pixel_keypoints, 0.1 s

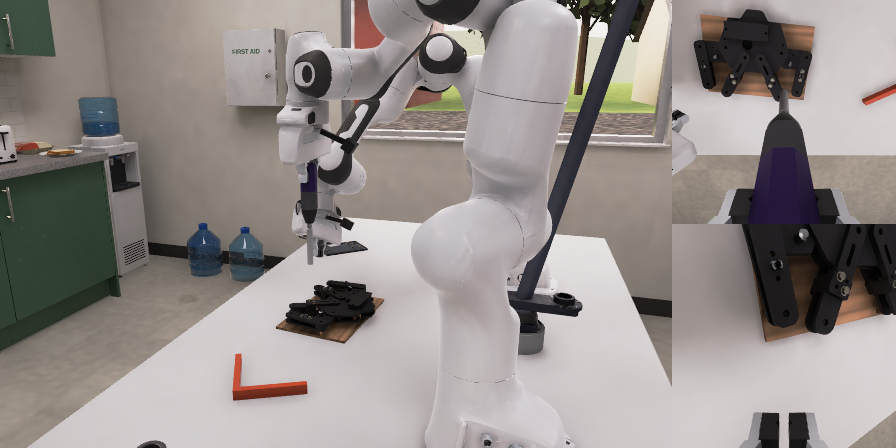R -49 77 1422, 1 97 -26, -51 -22 -83, 5. L -59 -106 1126, -1 96 27, -34 25 -91, 34. Camera 545, -1 -96 -26

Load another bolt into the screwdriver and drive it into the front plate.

R480472519482536527478533521 L472335515469421519476416511
